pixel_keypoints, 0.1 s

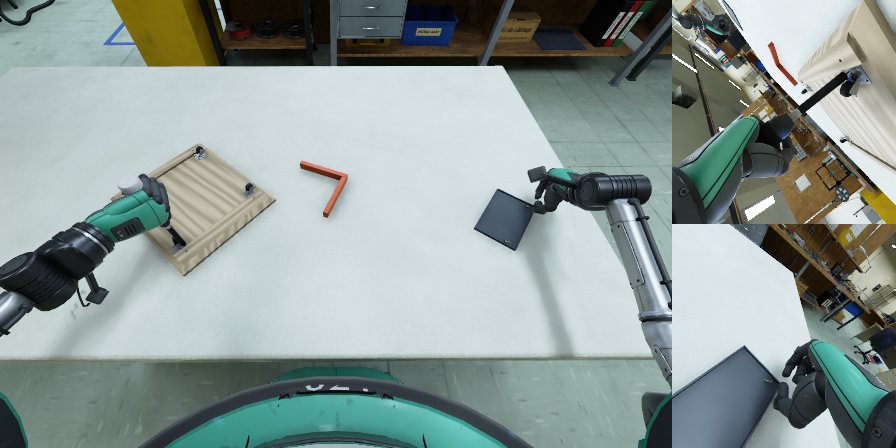R 471 -49 670, 3 48 88, 38 -82 43, 1, tips 18 35 106, 19 59 108, 7 43 74, -10 40 66, -21 39 59. L -344 -75 529, -27 -76 59, -95 12 -28, 0, tips 35 -64 102, 20 -38 67, 6 -37 67, -9 -33 62, -22 -32 59. Base. Head 0 52. Camera 561, 0 -54 -84

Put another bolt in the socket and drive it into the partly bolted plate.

R733418499698471502698464497t500501500i500500500m500500500r500500500l500500499 L307513503310440503322439503t500499500i501492490m500491495r499492493l499490488 B500500500 E500500
